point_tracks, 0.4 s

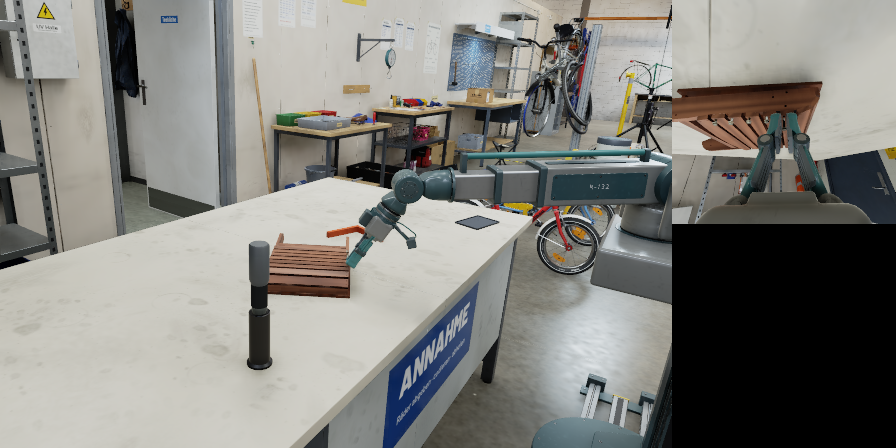R 43 90 1222, -55 79 27, -4 30 -95, 6. Base. Camera 540, 4 -95 -31
0: (379.9, 221.1, 1.189)
1: (352.1, 257.1, 1.234)
2: (352.0, 261.0, 1.209)
base: (0.000, 0.000, 0.000)

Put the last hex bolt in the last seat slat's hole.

0: (380.4, 222.5, 1.190)
1: (352.5, 258.5, 1.235)
2: (352.5, 262.3, 1.210)
